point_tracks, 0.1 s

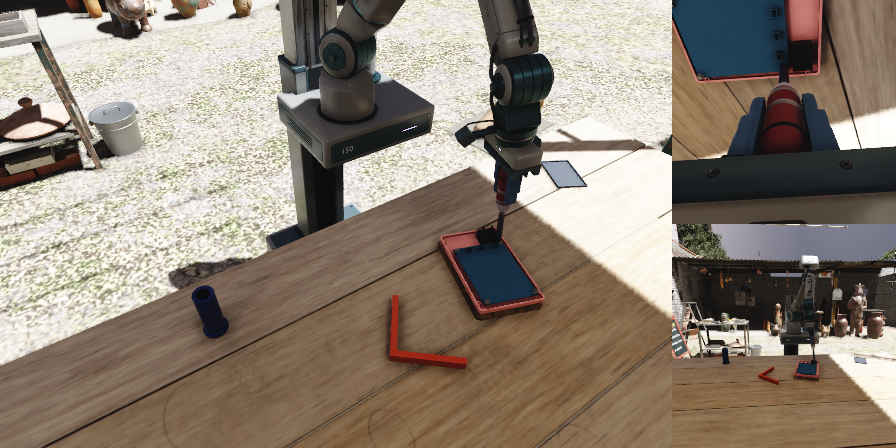R 324 -62 789, 16 71 68, -20 -65 73, 30. Base. Camera 688, -2 -72 -69
0: (512.4, 137.2, 0.707)
1: (510.9, 198.8, 0.771)
2: (497.7, 183.1, 0.807)
base: (0.000, 0.000, 0.000)

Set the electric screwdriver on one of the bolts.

0: (491.9, 142.1, 0.715)
1: (496.6, 196.2, 0.787)
2: (491.6, 190.1, 0.802)
